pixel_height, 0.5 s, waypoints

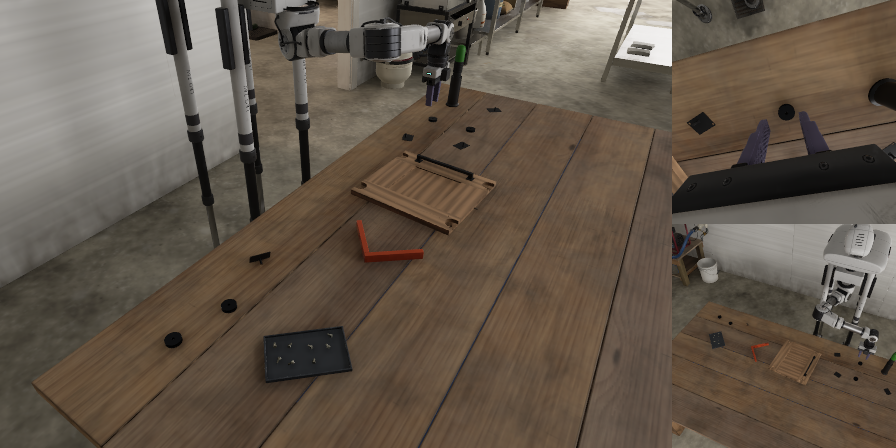R 333 600 1508, 0 100 0, 55 0 83, 42. Base. Camera 672, 0 60 80, 100 0 0

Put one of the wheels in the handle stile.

R429116011500500500500
